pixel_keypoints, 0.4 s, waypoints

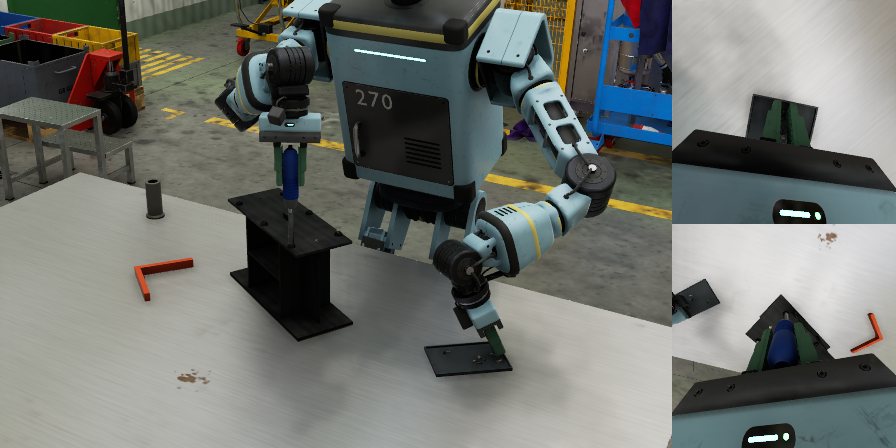R -85 -84 1671, -1 96 29, -100 -2 1, 29. L 309 235 1724, 42 79 44, 15 42 -90, 10. Base. Camera 966, 1 -91 -42

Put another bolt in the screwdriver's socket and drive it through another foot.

R454341501459436501449436501 L636613501661690499655676502 B500500500
